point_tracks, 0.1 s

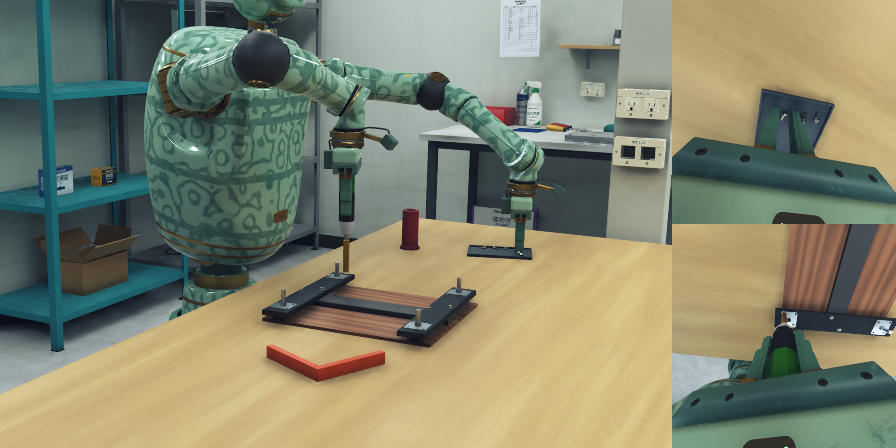R 21 -32 1862, -1 98 20, -10 20 -97, 30. L 429 52 2225, -1 98 19, -19 19 -96, 16. Base. Camera 502, 2 -98 -20
0: (346.7, 145.5, 1.838)
1: (347.1, 204.2, 1.886)
2: (344.8, 208.8, 1.837)
10: (520.8, 194.6, 2.201)
11: (518.3, 246.7, 2.207)
12: (518.3, 243.6, 2.242)
base: (0.000, 0.000, 0.000)

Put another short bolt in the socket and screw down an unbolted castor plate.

0: (346.6, 145.0, 1.837)
1: (346.4, 205.0, 1.871)
2: (345.4, 206.9, 1.852)
10: (520.1, 190.5, 2.201)
11: (517.2, 242.5, 2.209)
12: (517.9, 239.7, 2.240)
